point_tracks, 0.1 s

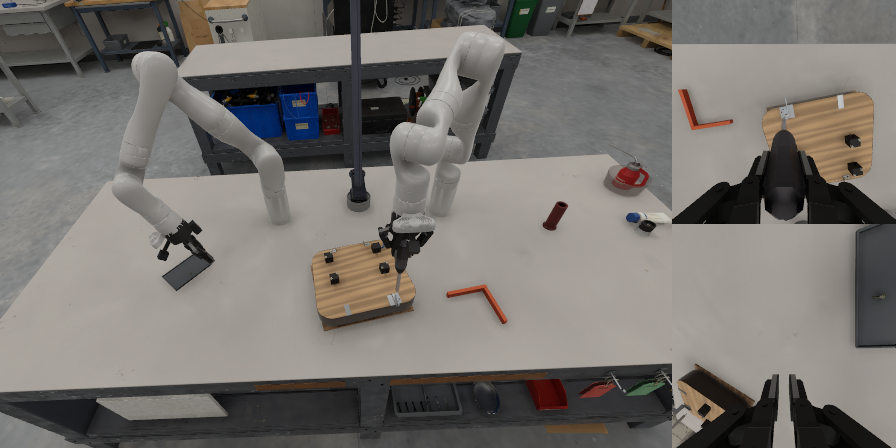R -423 107 1061, 48 68 56, -52 -29 80, 11. L 173 67 841, 5 72 70, -100 5 2, 30. Camera 929, -5 -71 -71
0: (178.2, 231.5, 0.994)
1: (206.6, 257.6, 1.049)
2: (204.7, 254.1, 1.074)
10: (406.6, 214.7, 0.757)
11: (392.1, 249.2, 0.841)
12: (411.7, 248.2, 0.840)

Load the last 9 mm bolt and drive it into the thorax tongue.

0: (175.8, 232.3, 1.004)
1: (201.4, 259.8, 1.059)
2: (201.4, 254.8, 1.084)
10: (406.7, 214.3, 0.756)
11: (394.3, 248.8, 0.840)
12: (409.6, 248.0, 0.839)
